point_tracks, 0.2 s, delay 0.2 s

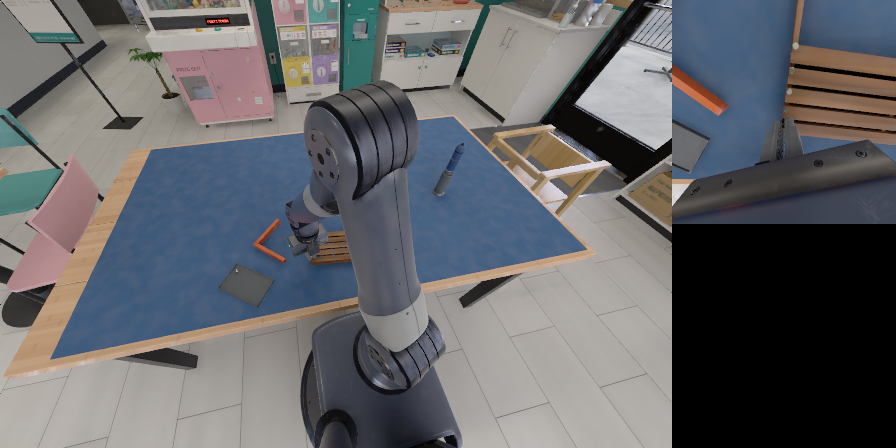R -81 103 731, 0 60 80, 87 -39 29, 6. Base. Camera 687, 0 -60 -80
0: (306.2, 233.8, 0.635)
1: (306.5, 256.2, 0.727)
2: (313.7, 252.7, 0.735)
base: (0.000, 0.000, 0.000)

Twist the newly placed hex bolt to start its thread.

0: (306.7, 234.1, 0.636)
1: (307.0, 253.7, 0.734)
2: (313.6, 256.0, 0.729)
